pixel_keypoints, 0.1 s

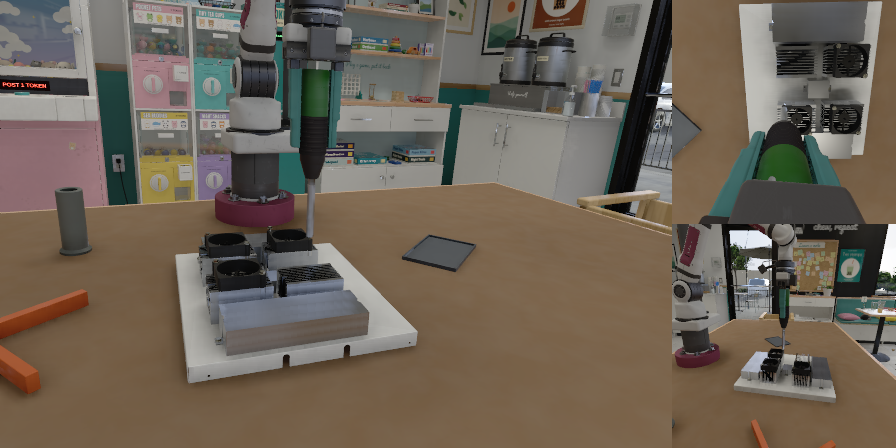R -30 -114 619, -5 95 30, -97 3 -25, 37. Camera 298, 5 -95 -30

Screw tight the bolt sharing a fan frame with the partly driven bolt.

R481233502493375500459374504
